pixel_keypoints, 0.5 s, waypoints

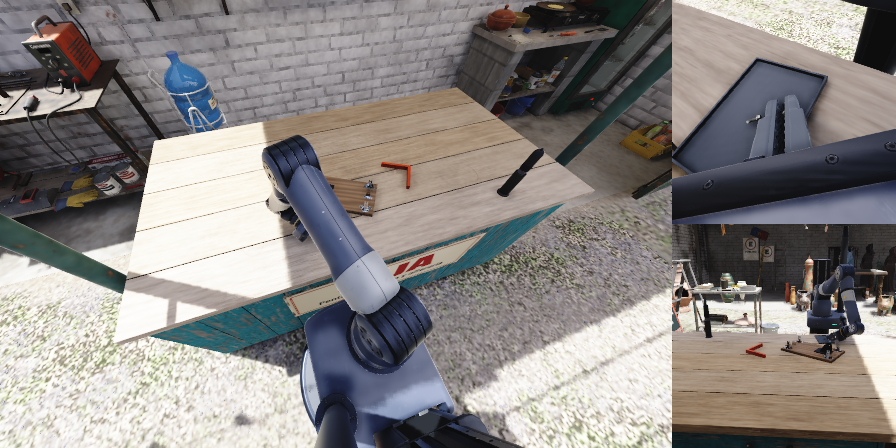R -24 63 796, 78 62 12, -43 66 -61, 6. Base. Camera 1469, 0 -57 -82

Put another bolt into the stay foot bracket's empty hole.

R475462444501496458499501467 B500500500
